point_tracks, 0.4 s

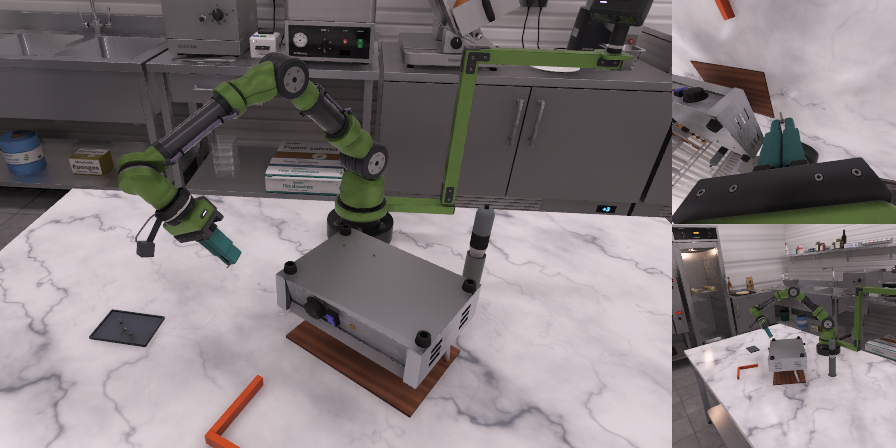R -197 58 873, 57 64 52, -75 13 65, 6. Camera 666, 2 -85 -53
0: (182.0, 212.3, 0.810)
1: (233.6, 253.4, 0.864)
2: (225.2, 254.6, 0.881)

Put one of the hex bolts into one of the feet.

0: (203.0, 201.8, 0.814)
1: (261.1, 239.9, 0.833)
2: (259.2, 240.1, 0.852)
